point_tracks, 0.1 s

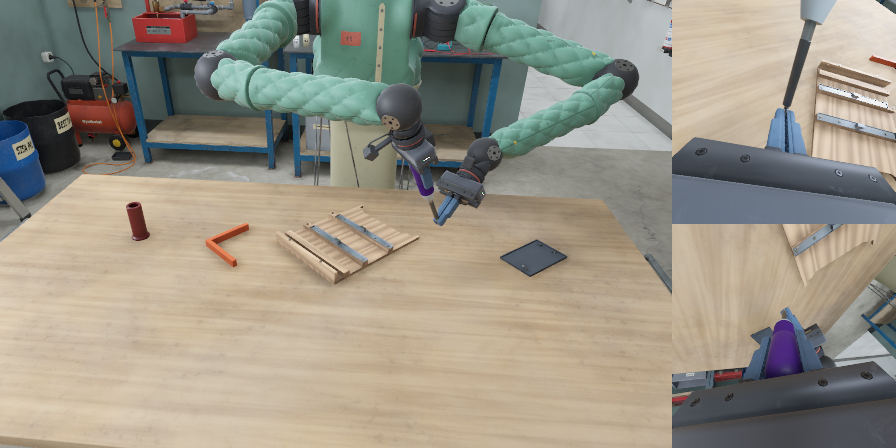R 191 -103 1104, 34 57 75, -44 -61 66, 33. L 257 -11 1238, -58 79 -17, -70 -38 61, 2. Base. Camera 760, 0 -85 -53
0: (409.0, 138.6, 1.015)
1: (428.3, 183.1, 1.087)
2: (415.0, 170.1, 1.122)
10: (465.0, 180.8, 1.258)
11: (435.2, 216.9, 1.244)
12: (442.5, 220.2, 1.231)
base: (0.000, 0.000, 0.000)

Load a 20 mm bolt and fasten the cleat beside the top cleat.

0: (409.5, 140.4, 1.019)
1: (424.5, 180.4, 1.102)
2: (419.5, 175.4, 1.116)
10: (465.0, 180.2, 1.258)
11: (435.5, 216.4, 1.244)
12: (442.2, 219.5, 1.231)
